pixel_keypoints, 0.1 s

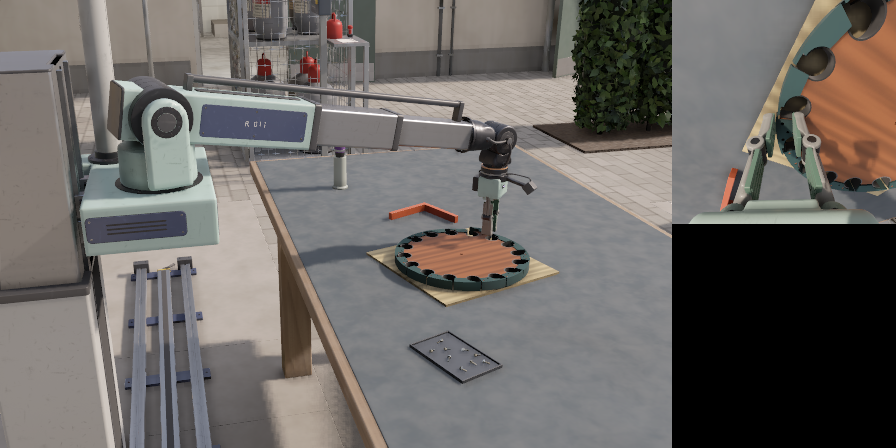R 380 7 1836, -1 93 36, -51 30 -80, 20. Base. Camera 728, -1 -93 -37

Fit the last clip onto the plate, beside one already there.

R655437500653502499648509502 B500500500
